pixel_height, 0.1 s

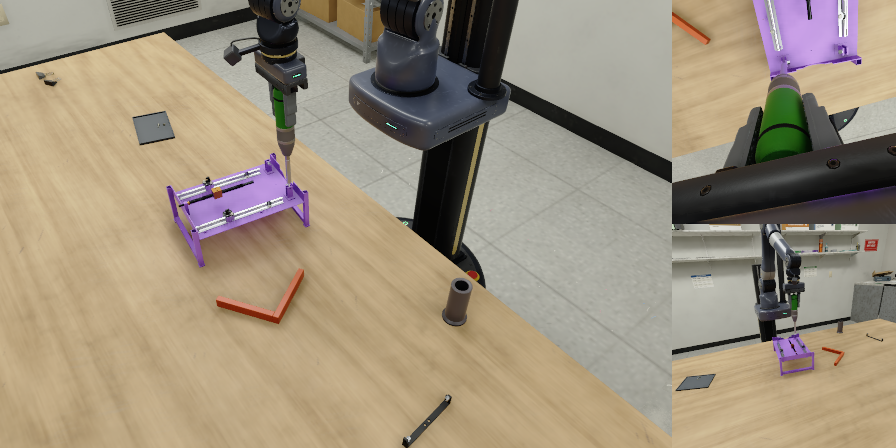R -96 557 930, 1 100 2, -59 -1 81, 37. Base. Camera 842, 1 67 74, 100 -1 0

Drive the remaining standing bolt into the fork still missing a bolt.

R282105303500500500463
